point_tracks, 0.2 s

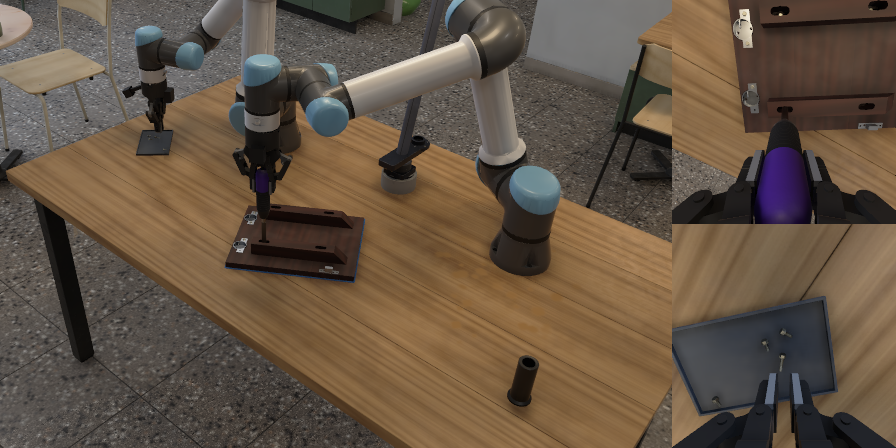R -539 -304 2183, -4 81 59, 12 -58 81, 9. L -167 -94 1636, -5 81 58, 98 14 -11, 31. Camera 1866, 4 -81 -59
0: (153.4, 86.7, 2.113)
1: (156.2, 125.3, 2.172)
2: (159.2, 120.8, 2.195)
10: (261.5, 135.6, 1.566)
11: (272.8, 183.5, 1.633)
12: (250.9, 180.4, 1.639)

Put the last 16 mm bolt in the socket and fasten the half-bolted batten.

0: (153.3, 86.6, 2.113)
1: (156.0, 125.2, 2.171)
2: (159.1, 120.7, 2.195)
10: (261.5, 136.0, 1.567)
11: (270.7, 183.6, 1.635)
12: (253.1, 181.1, 1.639)
